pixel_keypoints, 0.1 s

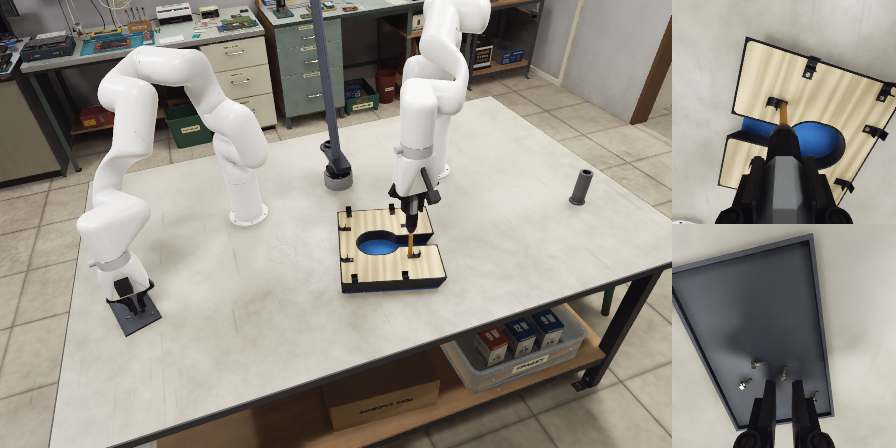R -512 205 1175, 8 79 61, 90 -32 30, 12. L 190 -52 1137, 5 76 65, -95 25 -21, 29. Camera 923, -6 -77 -64

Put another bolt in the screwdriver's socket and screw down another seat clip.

R284567501 L578409503571471506579468501
